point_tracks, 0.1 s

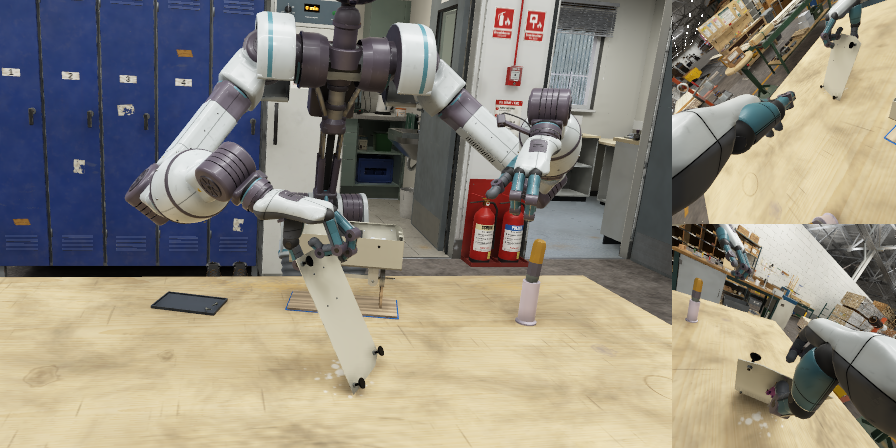R -12 76 1086, 35 92 20, 87 -23 -43, 23, tips 26 28 132, 25 89 135, 9 54 93. L 389 -18 1257, -7 97 24, 34 -20 92, 0, tips 83 -118 99, 33 -101 130, 7 -105 137. Base. Camera 532, 6 -97 -24
0: (304.8, 203.8, 1.061)
1: (318.2, 267.5, 1.095)
2: (338.9, 262.7, 1.076)
3: (0.026, 0.028, 0.132)
4: (0.025, 0.089, 0.135)
5: (0.009, 0.054, 0.093)
10: (529.5, 157.2, 1.228)
11: (521.5, 213.4, 1.266)
12: (521.0, 215.2, 1.248)
13: (0.083, -0.118, 0.099)
14: (0.033, -0.101, 0.130)
15: (0.007, -0.105, 0.137)
base: (0.000, 0.000, 0.000)

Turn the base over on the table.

0: (298.0, 212.0, 1.070)
1: (309.8, 275.1, 1.105)
2: (331.1, 270.5, 1.087)
3: (0.025, 0.028, 0.133)
10: (529.5, 157.1, 1.228)
11: (521.6, 213.3, 1.266)
12: (521.1, 215.1, 1.248)
14: (0.034, -0.101, 0.129)
